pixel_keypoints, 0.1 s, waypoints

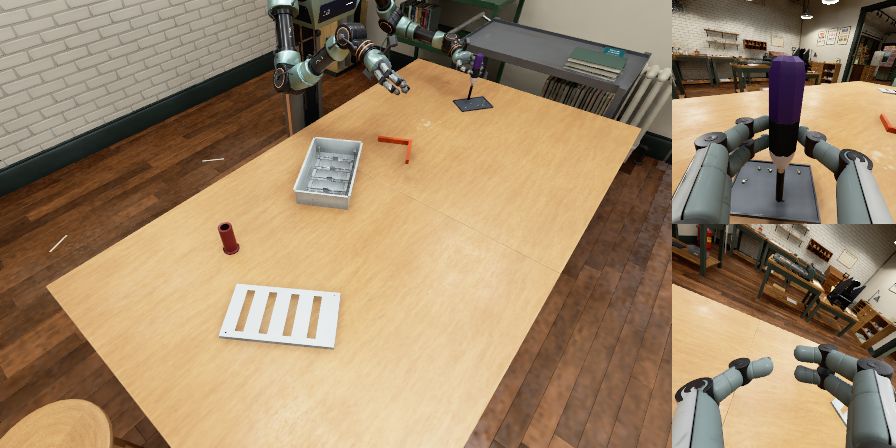R 186 -362 1055, 61 76 -23, -53 17 -83, 20, tips 0 -19 129, 12 18 131, -12 18 131. L 585 -644 1633, 27 77 -58, -96 20 -19, 24, tips 0 20 146, 12 -21 146, -12 -21 146. Base. Camera 877, -1 -69 -72

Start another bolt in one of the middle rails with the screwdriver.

R539258500568302497564300503t500501500i500500500m500500500 L624250501633273503639273501t500477490i500519493m500519493 B500501500
